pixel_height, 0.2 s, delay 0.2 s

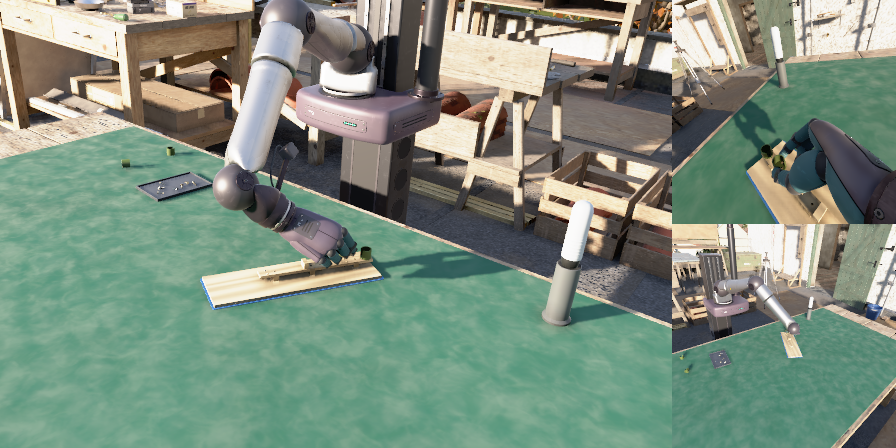R 43 554 1017, 42 71 57, 80 0 -60, 7, tips 15 31 125, 15 62 126, 7 44 65, -10 42 57, -21 41 52. Base. Camera 604, 2 44 90, 100 -5 0

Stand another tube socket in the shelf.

R342252041501498501493t500508498i501493497m500500500r500500500l500500500 B500500500
